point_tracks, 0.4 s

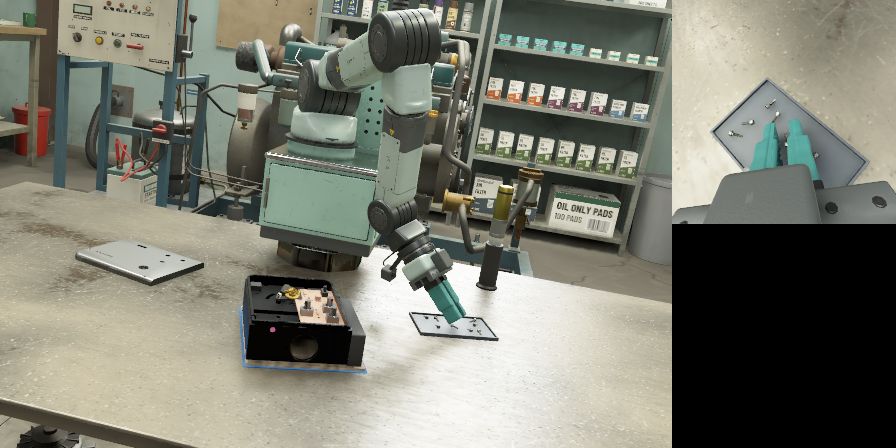R 220 167 1327, 51 85 -15, -51 16 -85, 12. Camera 501, 14 -96 -26
0: (419.9, 257.6, 1.344)
1: (456.9, 310.8, 1.340)
2: (450.5, 315.3, 1.313)

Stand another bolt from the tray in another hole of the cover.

0: (416.6, 261.4, 1.348)
1: (455.8, 313.1, 1.341)
2: (449.4, 317.6, 1.314)
